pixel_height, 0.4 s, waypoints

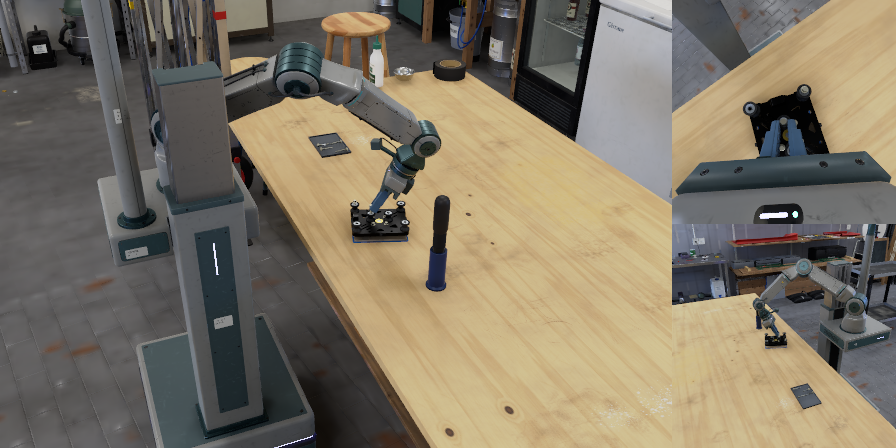R 89 929 1542, -49 87 9, 20 1 98, 11. Base. Camera 1006, -1 54 84, 100 1 0

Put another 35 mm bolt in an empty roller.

R375206073500500500489 B500500500
